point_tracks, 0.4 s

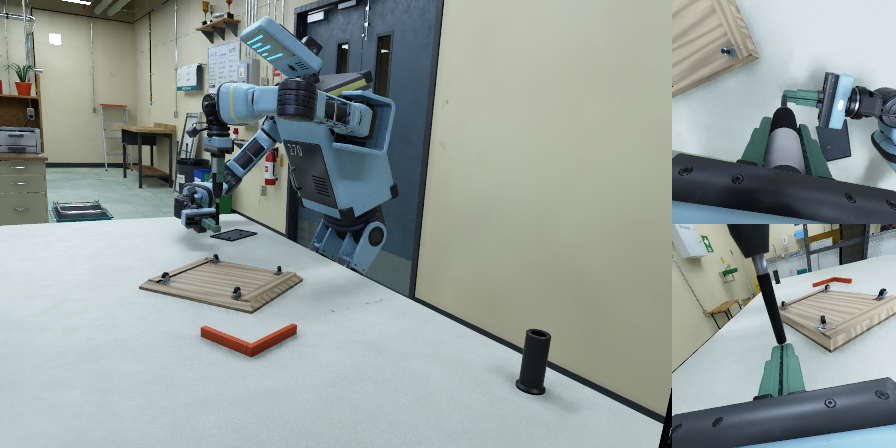R -369 14 1500, 66 35 -66, -73 9 -68, 2. L -353 -139 1459, -5 98 21, -55 -20 81, 31. Base. Camera 419, 6 -98 -20
0: (196.4, 214.5, 1.579)
1: (218.0, 227.2, 1.507)
2: (211.7, 227.9, 1.492)
10: (216.9, 135.8, 1.435)
11: (213.8, 175.4, 1.480)
12: (219.8, 177.6, 1.438)
base: (0.000, 0.000, 0.000)

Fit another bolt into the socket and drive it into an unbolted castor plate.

0: (196.3, 214.3, 1.579)
1: (217.8, 226.9, 1.506)
2: (211.9, 227.5, 1.492)
10: (217.0, 136.2, 1.437)
11: (215.7, 176.5, 1.470)
12: (218.1, 177.3, 1.454)
